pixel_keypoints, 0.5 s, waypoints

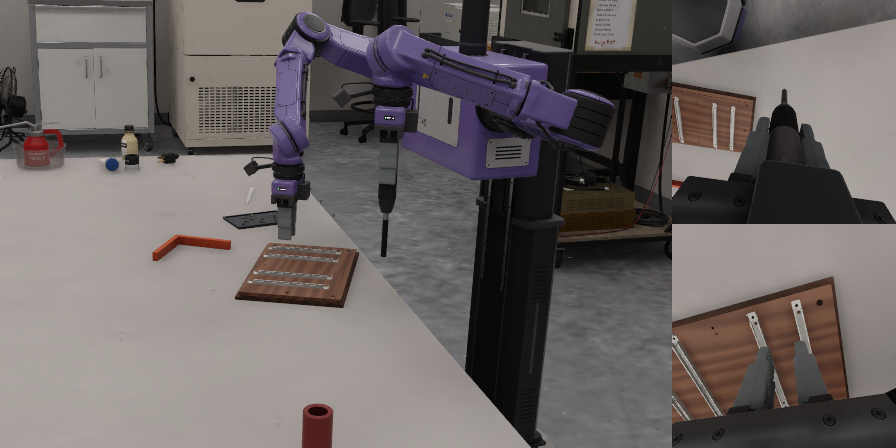R -107 17 1984, -4 96 29, 20 -28 94, 24. L 90 -87 1595, -4 96 29, -11 28 -95, 32. Base. Camera 667, 4 -96 -29

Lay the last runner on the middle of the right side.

R442407560436487561447480557 L554321500549428503551419497 B500500500
